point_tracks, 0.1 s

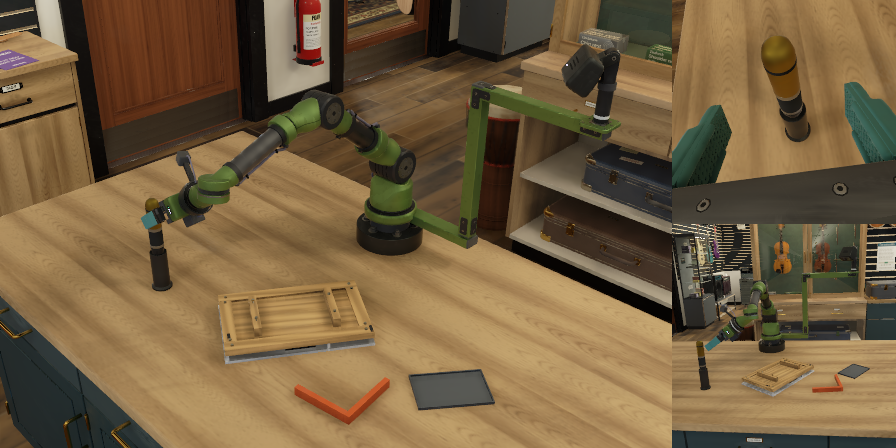R -361 -23 1704, -58 20 79, 71 -35 61, 93. Camera 1051, 0 -87 -50
0: (191.0, 199.6, 1.609)
1: (144.4, 221.6, 1.670)
2: (188.4, 203.5, 1.738)

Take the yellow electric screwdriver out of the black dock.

0: (190.1, 210.6, 1.627)
1: (149.7, 229.6, 1.696)
2: (182.4, 215.8, 1.747)
